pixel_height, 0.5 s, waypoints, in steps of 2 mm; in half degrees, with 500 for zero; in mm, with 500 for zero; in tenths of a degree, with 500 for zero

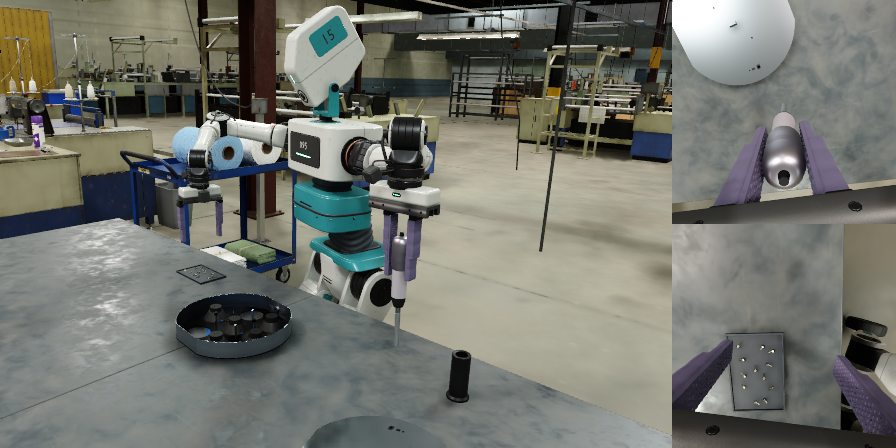R -439 537 1753, 0 100 0, 81 0 59, 116. L 132 359 974, 1 100 -1, -75 1 66, 36. Base. Camera 1409, 1 27 96, 100 -3 0

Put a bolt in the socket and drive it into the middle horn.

R199238430501441502466 L399269525500500500465 B500500500
